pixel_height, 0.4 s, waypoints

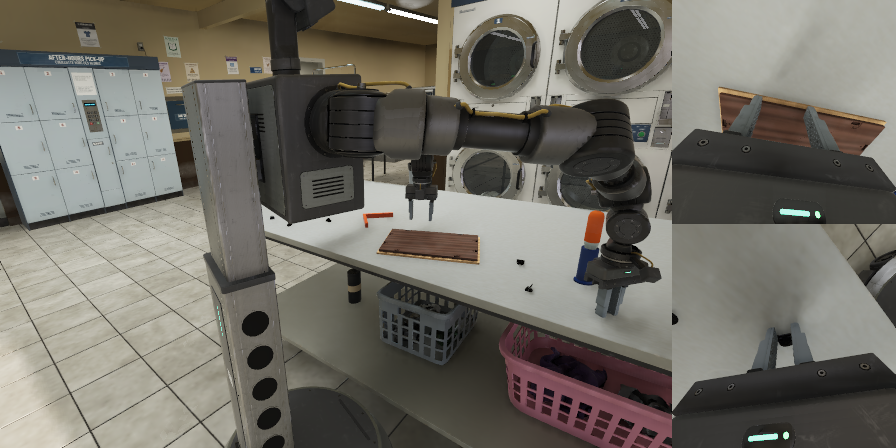R 593 479 705, 0 100 0, -98 0 -20, 20. L 298 428 1282, -1 100 -1, 93 0 -37, 60. Base. Camera 492, -2 32 95, 100 5 0

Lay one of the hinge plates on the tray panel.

R607306021501500500480 L420216066498502499460 B500500500
